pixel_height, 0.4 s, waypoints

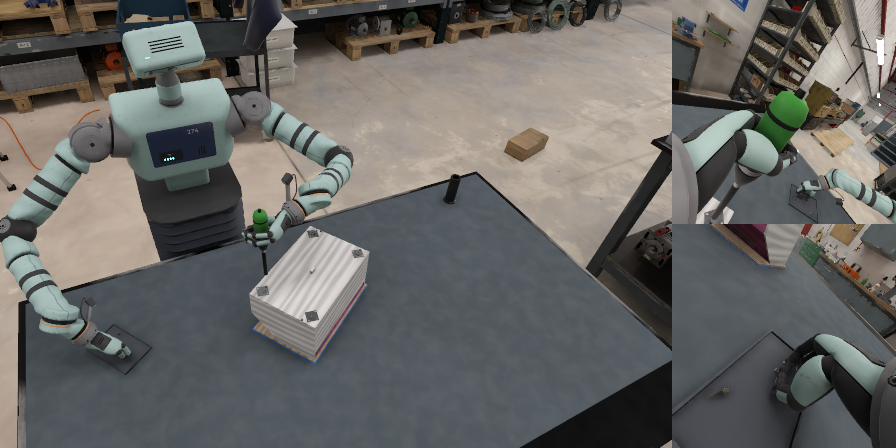R -524 1151 663, 8 98 19, 91 1 -41, 0, tips 15 34 90, 16 45 91, 6 38 52. L -178 785 777, -97 23 -9, -10 -6 99, 0, tips 12 -34 103, 17 -39 104, 4 -37 101. Base. Camera 1151, 4 69 72, 100 -5 0

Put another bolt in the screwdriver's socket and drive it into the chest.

R123344045500495500500t501504499i501496497m500499501 L221230344461522475500t507481491i498519489m500501499 B500500500
